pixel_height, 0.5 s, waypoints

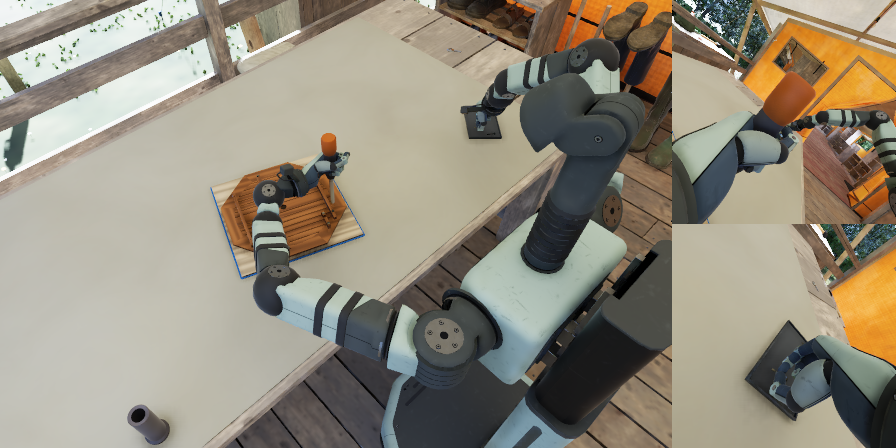R 388 969 1109, -1 100 -7, 9 7 99, 0, tips 15 33 90, 16 44 92, 6 37 57, -8 35 51. L 9 786 786, 99 -4 -14, -14 -1 -99, 0, tips 30 -53 86, 17 -31 58, 5 -30 57, -8 -28 51. Base. Camera 994, -3 79 62, 100 4 0

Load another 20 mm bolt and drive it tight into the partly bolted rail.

R478126027500500500500t500501500i500499499m500501501r500500501 L351163208500500500501t499498499i501492490m500491491r500491494 B500500500
